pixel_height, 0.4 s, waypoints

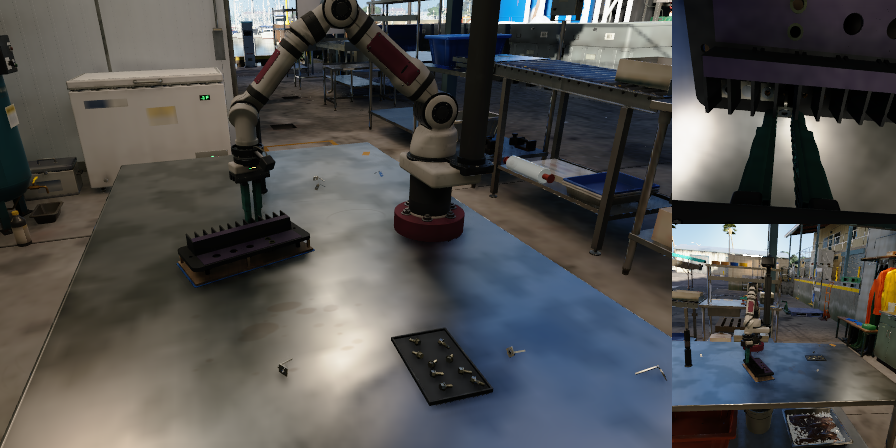R -200 417 1004, -2 100 2, -83 0 -56, 13. Camera 480, -1 40 92, 100 2 0

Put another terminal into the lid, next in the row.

R253217063500500500506
